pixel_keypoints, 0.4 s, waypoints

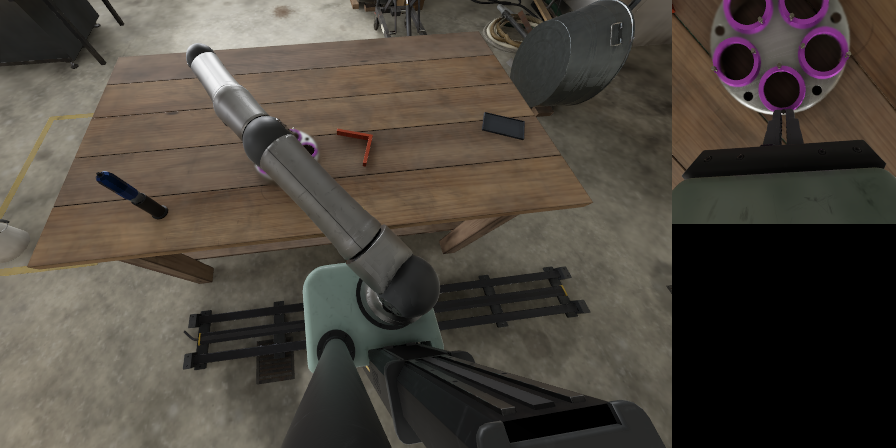R -268 -299 754, 33 54 77, -48 80 -35, 6. Base. Camera 631, 0 -40 -91

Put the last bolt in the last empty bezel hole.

R395316503421364500419369505
